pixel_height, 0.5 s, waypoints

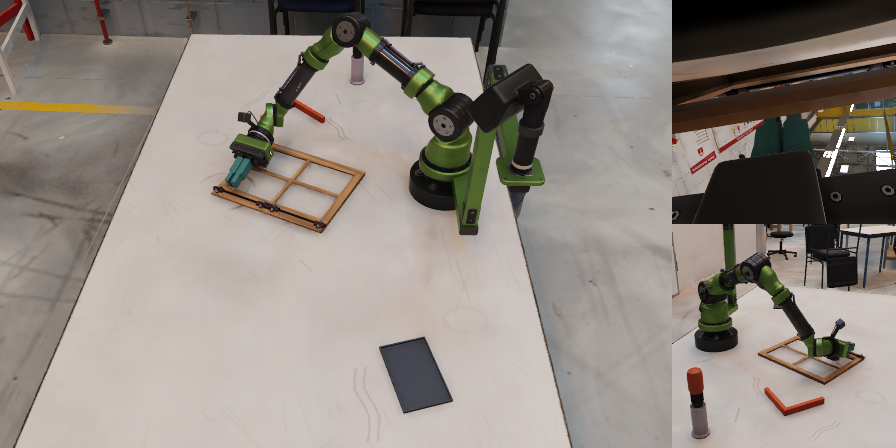R -258 996 1197, -43 30 -85, 89 0 -45, 6. Camera 1043, 0 69 72, 100 1 0

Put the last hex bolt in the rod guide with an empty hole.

R220176044500500500494
